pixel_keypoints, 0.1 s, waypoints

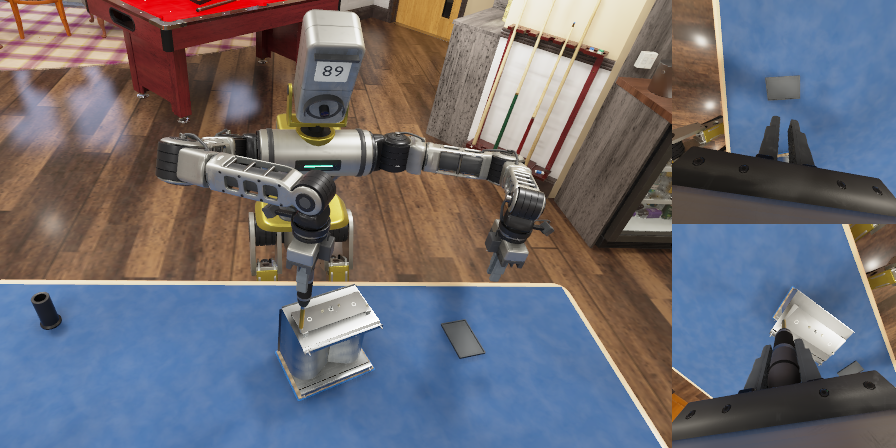R -60 108 893, -11 77 63, 27 -59 76, 30. L 375 117 1086, -11 77 63, -1 64 -77, 13. Base. Camera 1759, 11 -77 -63

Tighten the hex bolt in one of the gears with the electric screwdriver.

R473516504466594508473573500 L673515500657579500654564500 B500500500
